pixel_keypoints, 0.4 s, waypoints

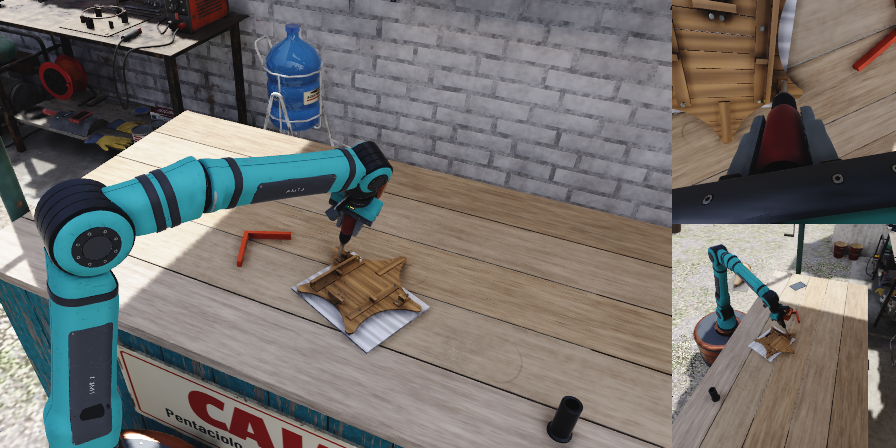R 30 5 1309, -16 55 82, -85 -49 17, 34. Base. Camera 1732, 2 -79 -61

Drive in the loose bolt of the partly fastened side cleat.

R519423512520482503504470505 B500500500
